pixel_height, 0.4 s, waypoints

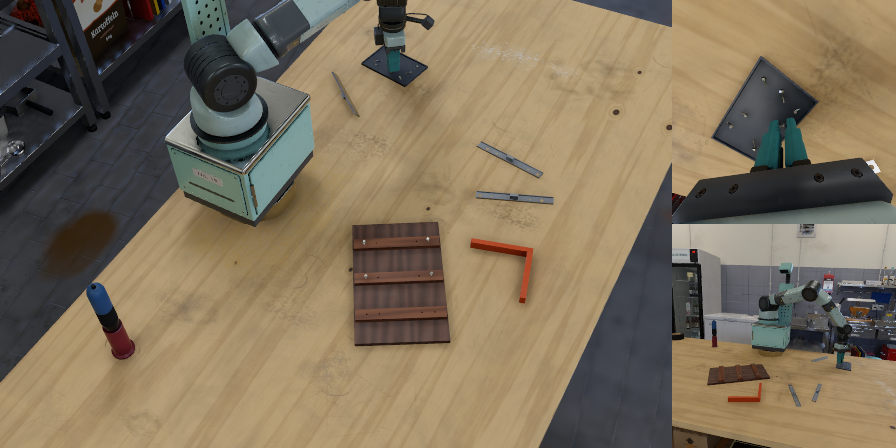R 59 1430 1719, 0 100 0, 11 0 -99, 10. Camera 1465, -5 77 64, 100 6 0

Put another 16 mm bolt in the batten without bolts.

R398061047497498477500
